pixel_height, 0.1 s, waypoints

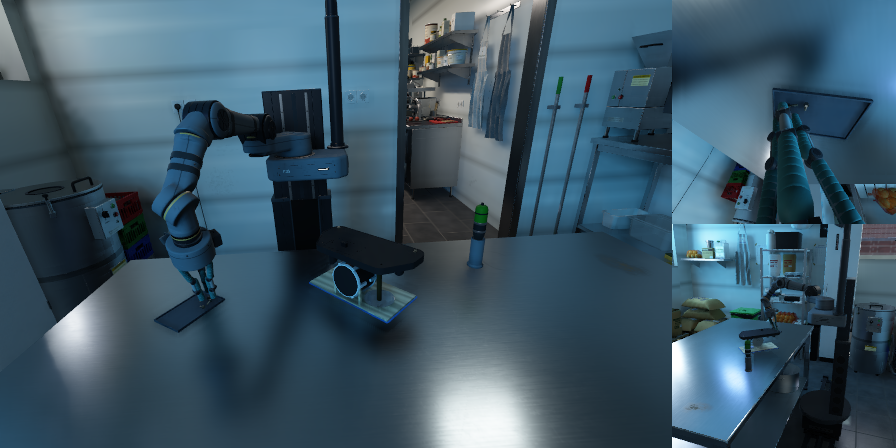R -375 483 743, -8 95 30, 26 31 -92, 18. Base. Camera 512, -2 37 93, 100 5 0

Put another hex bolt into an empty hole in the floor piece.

R207294024500501500501 B500499500
